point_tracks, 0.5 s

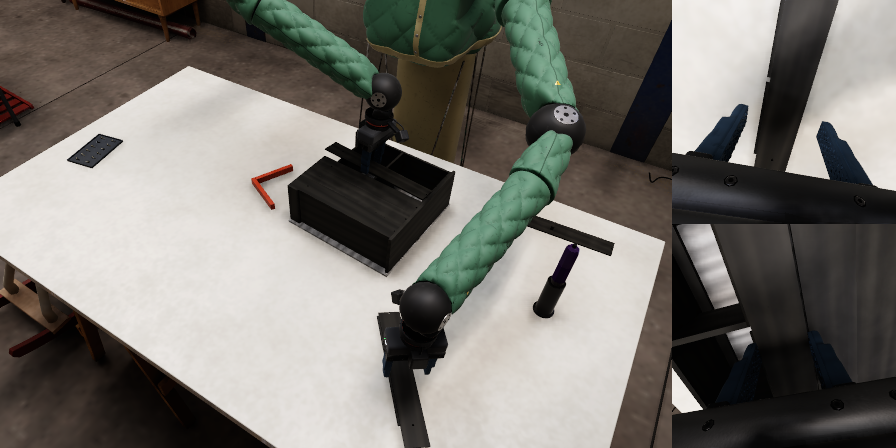R 93 -158 1350, -9 73 68, -61 50 -62, 49. L 142 290 1029, -5 70 71, 99 -3 11, 72. Base. Camera 1758, 0 -70 -71
0: (376.8, 123.5, 1.269)
1: (377.6, 157.2, 1.371)
2: (362.8, 168.5, 1.329)
10: (415.7, 334.8, 0.944)
11: (428.2, 366.3, 1.034)
12: (383.2, 369.2, 1.024)
base: (0.000, 0.000, 0.000)

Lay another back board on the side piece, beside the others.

0: (378.3, 124.2, 1.268)
1: (377.7, 158.7, 1.367)
2: (365.0, 168.3, 1.331)
10: (415.4, 334.9, 0.944)
11: (428.1, 366.4, 1.034)
12: (383.0, 369.2, 1.025)
